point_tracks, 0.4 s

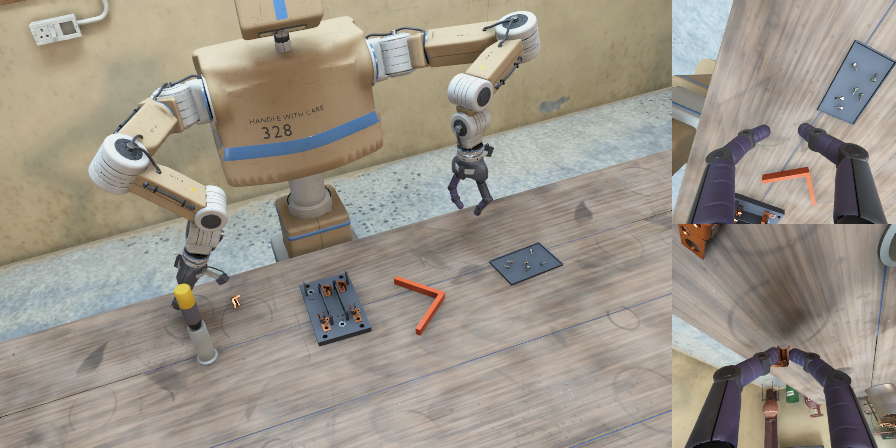R -371 184 1424, -35 72 60, -25 55 -80, 8, tips 0 -12 146, 0 13 147. L 328 -42 1459, 12 79 61, 72 35 -60, 32, tips 0 24 146, 0 -24 147. Base. Camera 1025, -12 -78 -61
0: (191.4, 266.0, 1.352)
1: (183.8, 295.8, 1.435)
2: (178.5, 303.3, 1.413)
3: (0.000, -0.012, 0.146)
4: (0.000, 0.013, 0.147)
10: (468.7, 164.8, 1.387)
11: (476.9, 209.4, 1.444)
12: (459.0, 202.4, 1.475)
13: (0.000, 0.024, 0.146)
14: (0.000, -0.024, 0.147)
base: (0.000, 0.000, 0.000)

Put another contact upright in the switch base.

0: (190.7, 259.6, 1.343)
1: (192.6, 292.9, 1.426)
2: (185.1, 296.0, 1.415)
3: (0.000, -0.007, 0.144)
4: (0.000, 0.005, 0.144)
